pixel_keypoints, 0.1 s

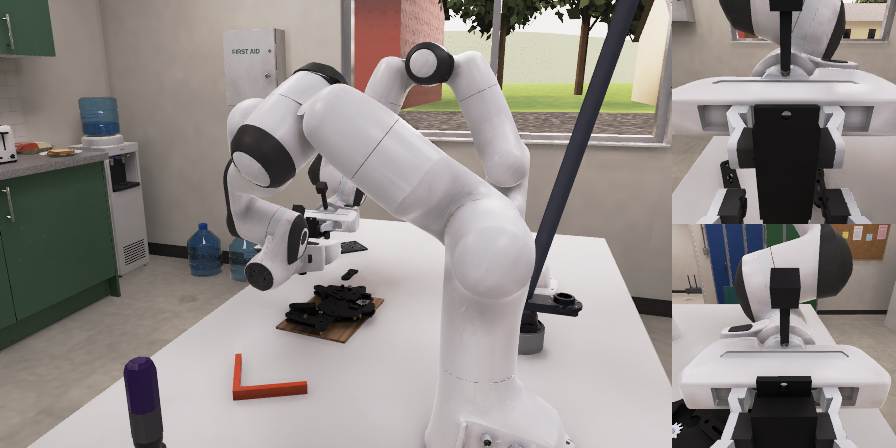R -60 8 1376, -34 25 -91, -94 -8 33, 31. L -68 41 1362, 34 -25 91, 94 8 -33, 45. Camera 545, -1 -96 -26

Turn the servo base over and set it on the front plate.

R492487500484504501469502499 L455542503485523503463519503
